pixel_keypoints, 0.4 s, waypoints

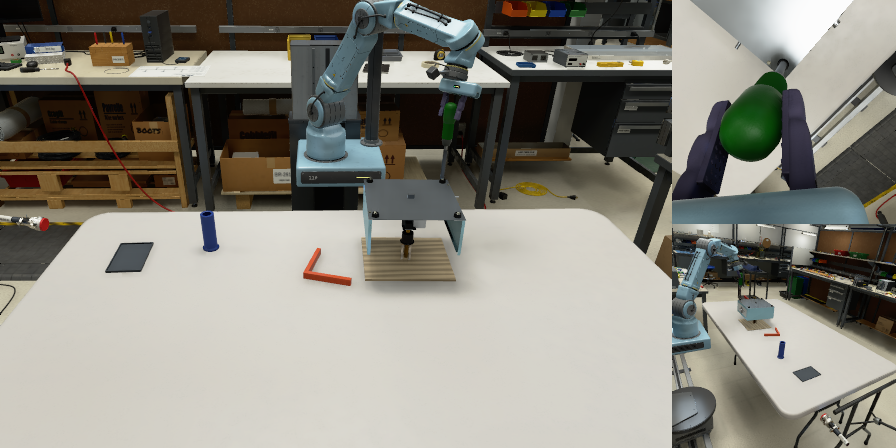R 293 -302 1389, -24 95 20, -78 -31 54, 34. Base. Camera 811, 1 -87 -49

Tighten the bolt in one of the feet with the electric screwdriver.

R619268502610335508603333495
